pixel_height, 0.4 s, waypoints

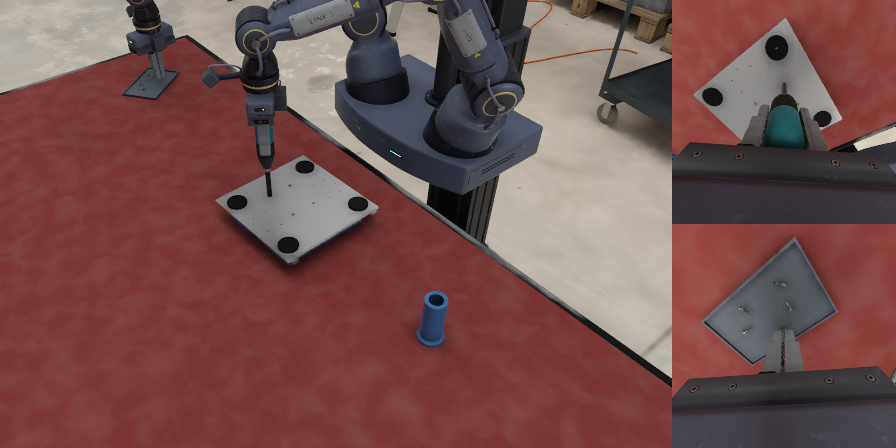R -469 835 1529, 4 100 -2, 72 -1 70, 2. L -132 696 1007, 0 100 0, -4 0 100, 35. Base. Camera 872, 0 67 74, 100 0 0

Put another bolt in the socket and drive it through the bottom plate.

R160071047496530485498 L265143171500501500466 B500501500
